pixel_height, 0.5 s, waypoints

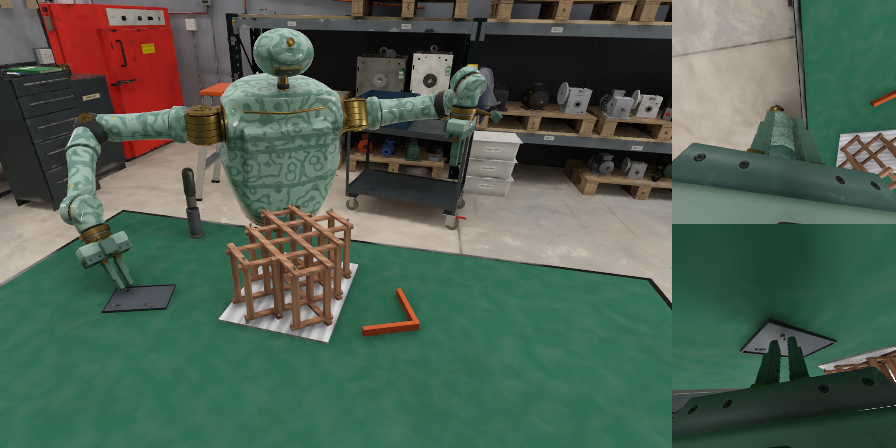R -525 599 797, 49 79 -36, 59 0 81, 12. L 353 354 1079, 0 100 0, -56 0 -83, 26. Base. Camera 628, 1 47 88, 100 -2 0

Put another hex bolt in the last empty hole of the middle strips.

R125286019500500500500 L455159274500500500500 B500500500
